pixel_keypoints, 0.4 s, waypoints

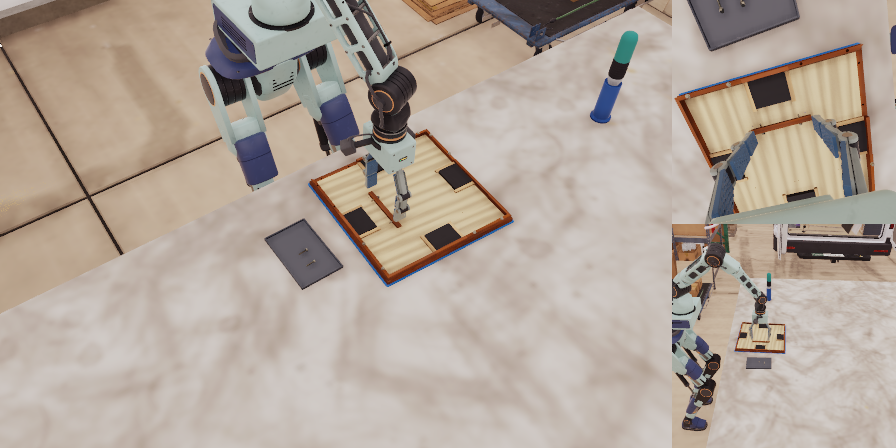R 101 -57 1399, 1 63 78, -51 -67 54, 95. Base. Camera 1099, -1 -63 -78

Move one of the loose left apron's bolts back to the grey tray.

R549378509556456517537423500 B500500500
